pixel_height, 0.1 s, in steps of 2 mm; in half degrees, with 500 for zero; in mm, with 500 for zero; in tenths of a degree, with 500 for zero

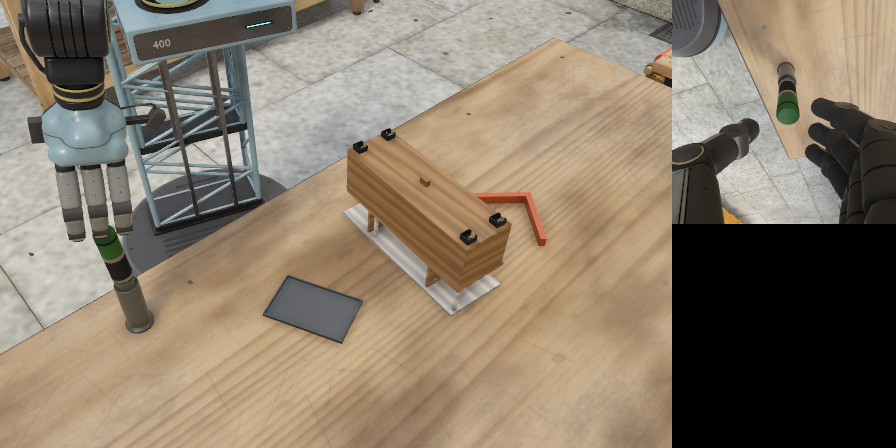R -341 616 653, -13 99 -8, 36 -2 -93, 56, tips 0 -41 176, 30 38 178, 0 39 178, -30 38 178. Base. Camera 1638, 0 71 71, 100 0 0

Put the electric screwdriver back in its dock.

done
